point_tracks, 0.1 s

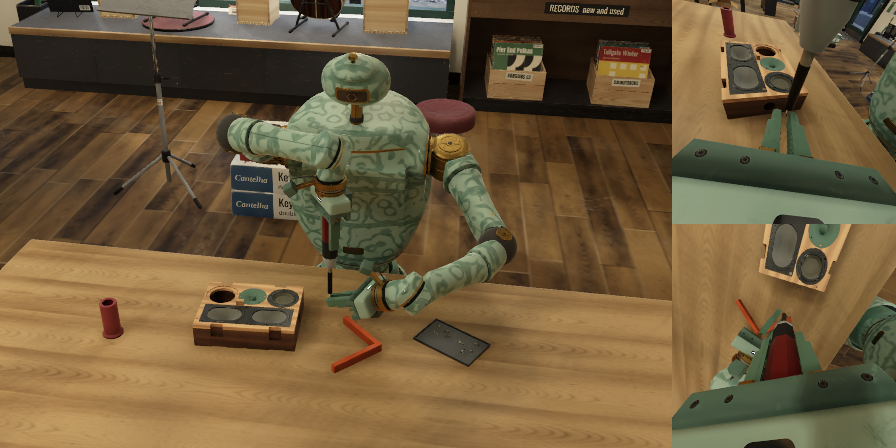R -13 35 1618, -1 86 50, -40 -46 79, 31. L -4 172 1688, -80 12 59, 49 -44 76, 10. Base. Camera 1089, 1 -87 -50
0: (329.1, 190.2, 1.557)
1: (333.7, 244.9, 1.597)
2: (324.5, 233.5, 1.638)
10: (377.4, 295.4, 1.618)
11: (336.6, 295.4, 1.700)
12: (330.1, 302.2, 1.677)
base: (0.000, 0.000, 0.000)

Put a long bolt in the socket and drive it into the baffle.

0: (329.3, 188.5, 1.556)
1: (333.0, 242.1, 1.600)
2: (325.5, 233.0, 1.633)
10: (378.4, 295.5, 1.617)
11: (337.5, 295.5, 1.699)
12: (331.0, 302.3, 1.676)
